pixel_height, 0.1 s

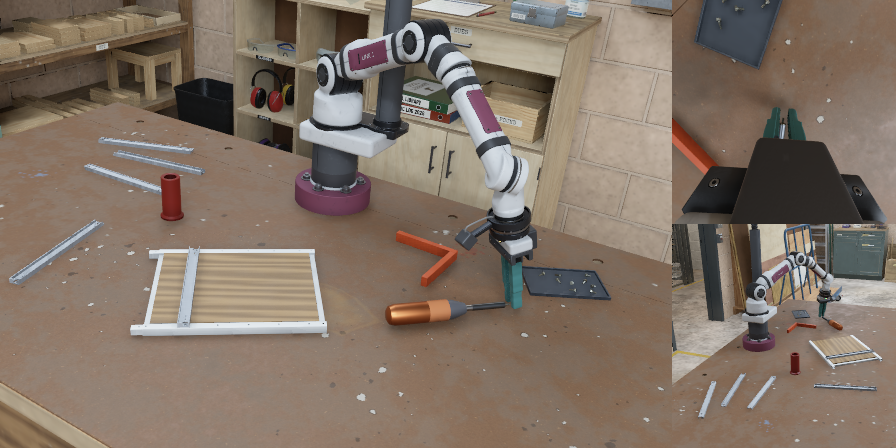R 346 658 1035, 23 97 6, 27 0 -96, 11. Camera 690, 3 46 89, 100 -6 0

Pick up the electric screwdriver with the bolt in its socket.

R516287050504511498540
